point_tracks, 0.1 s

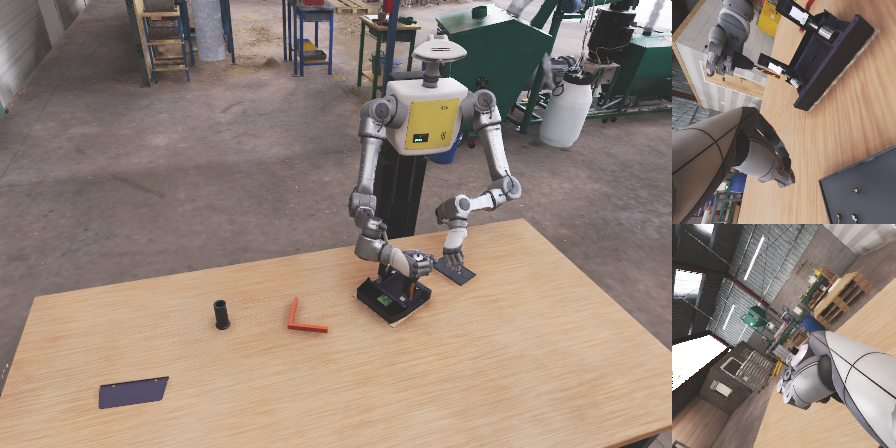R 321 115 1387, 99 -6 12, 13 57 -81, 0, tips 22 61 116, 21 38 77, 6 37 76, -9 33 70. L 442 166 1599, 33 92 21, 58 -37 72, 0, tips 19 -45 123, 20 -56 124, 7 -48 68, -11 -46 61. Base. Camera 1892, 4 -81 -58
0: (399.7, 262.0, 1.373)
1: (435.8, 257.3, 1.396)
2: (437.8, 261.4, 1.379)
3: (0.022, 0.061, 0.116)
4: (0.021, 0.038, 0.077)
5: (0.006, 0.037, 0.076)
6: (-0.009, 0.033, 0.070)
10: (447.6, 238.6, 1.573)
11: (457.7, 267.5, 1.606)
12: (455.6, 269.9, 1.591)
13: (0.019, -0.045, 0.123)
14: (0.020, -0.056, 0.124)
15: (0.007, -0.048, 0.068)
16: (-0.011, -0.046, 0.061)
base: (0.000, 0.000, 0.000)

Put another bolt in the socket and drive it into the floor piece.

0: (411.6, 256.7, 1.363)
1: (446.8, 251.0, 1.391)
2: (449.2, 255.0, 1.375)
3: (0.023, 0.069, 0.112)
4: (0.022, 0.047, 0.061)
5: (0.007, 0.047, 0.064)
6: (-0.011, 0.044, 0.059)
10: (446.1, 240.1, 1.565)
11: (460.7, 269.1, 1.582)
12: (458.4, 271.5, 1.568)
13: (0.020, -0.051, 0.120)
14: (0.021, -0.051, 0.121)
